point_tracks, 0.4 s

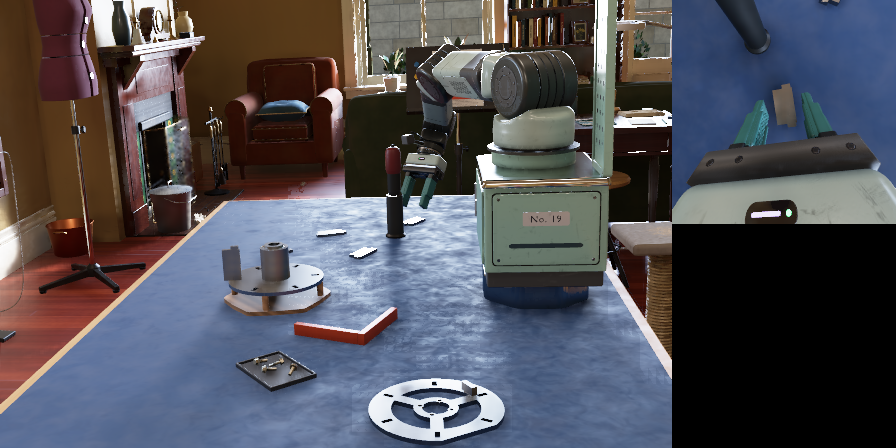R 195 -55 2120, -31 92 -23, -78 -11 61, 48. Camera 528, -5 -97 -25
0: (426.7, 157.5, 2.148)
1: (424.6, 202.2, 2.099)
2: (401.6, 199.6, 2.141)

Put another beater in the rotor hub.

0: (426.7, 158.5, 2.148)
1: (424.6, 203.2, 2.099)
2: (401.7, 200.6, 2.141)
